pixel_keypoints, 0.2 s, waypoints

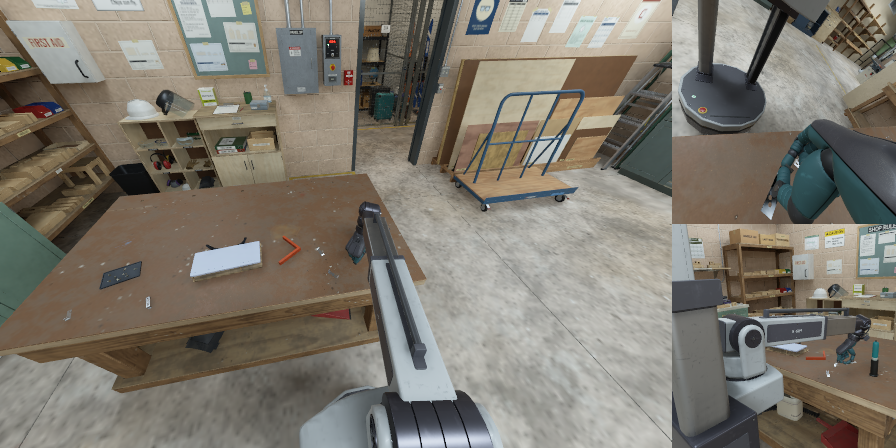R 103 156 988, 9 63 77, -55 67 -49, 0, tips 18 40 103, 20 52 102, 7 33 73, -8 29 67, -16 31 59. Base. Camera 872, 0 -74 -67

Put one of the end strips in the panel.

R522526496523547496521552496t501503499i501497499m500500501r500500498l501500502 B500500500
